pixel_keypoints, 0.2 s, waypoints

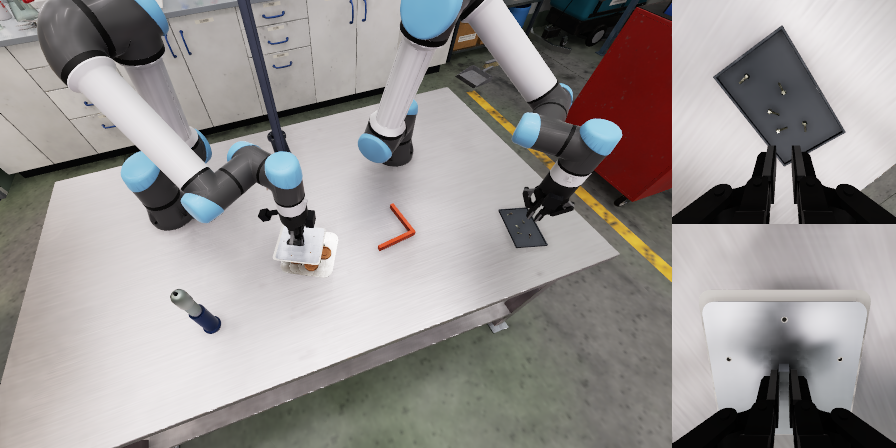R -106 41 885, 3 58 81, 14 -81 57, 7. L 583 -32 889, 4 58 81, 87 39 -32, 13. Camera 829, -4 -58 -81

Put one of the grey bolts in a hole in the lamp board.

R466488521471527522472520516 L720440500704486500692479500
